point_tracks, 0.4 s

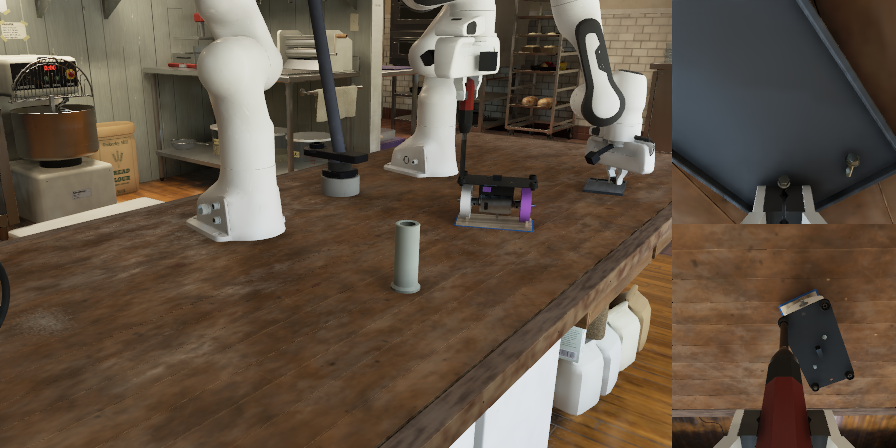R 264 -263 1208, 0 95 31, 66 -24 72, 27. L 758 -121 1627, 0 95 30, -38 -28 88, 2. Camera 396, 0 -95 -30
0: (470.2, 29.4, 1.170)
1: (460.3, 93.0, 1.191)
2: (471.9, 91.2, 1.225)
10: (620.9, 134.1, 1.591)
11: (611.4, 177.4, 1.637)
12: (617.8, 179.1, 1.617)

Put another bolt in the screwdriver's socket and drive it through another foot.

0: (469.8, 33.1, 1.173)
1: (463.5, 96.0, 1.203)
2: (468.5, 95.2, 1.217)
10: (620.7, 134.4, 1.591)
11: (611.0, 177.6, 1.638)
12: (618.0, 179.5, 1.617)
